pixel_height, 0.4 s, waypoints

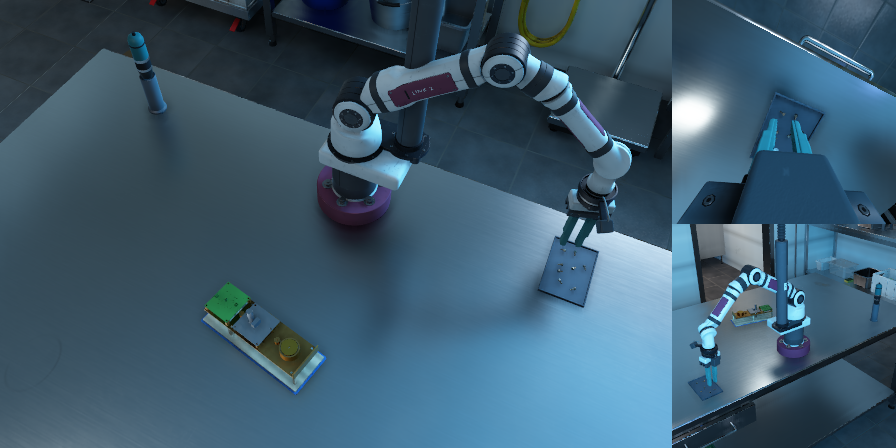R 495 1076 718, 0 100 -4, 99 -1 -13, 20. Camera 1128, 0 82 58, 100 0 0

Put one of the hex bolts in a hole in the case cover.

R571240046496435503500
